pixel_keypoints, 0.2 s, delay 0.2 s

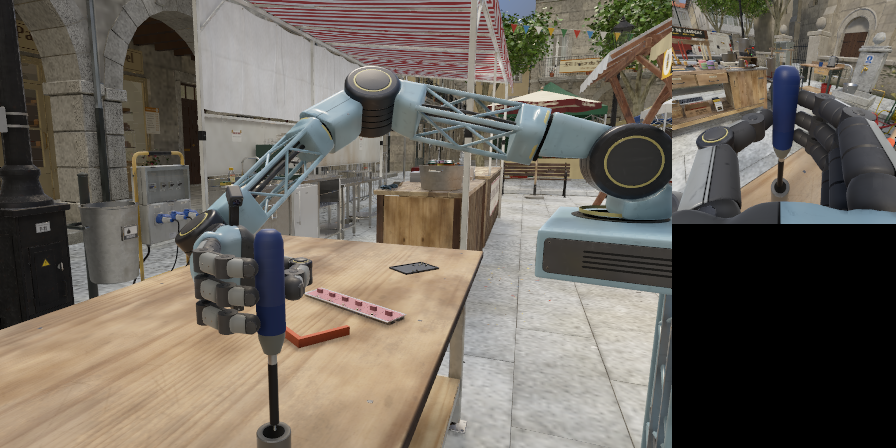R -74 72 489, 47 15 -87, -88 8 -46, 25, tips 0 -25 175, 30 24 178, 0 24 177, -30 23 178. Base. Camera 1177, 0 -99 -16

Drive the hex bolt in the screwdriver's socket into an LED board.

R400546494444578486417584500t500523490i500485495m500487496r500487495 B500500500
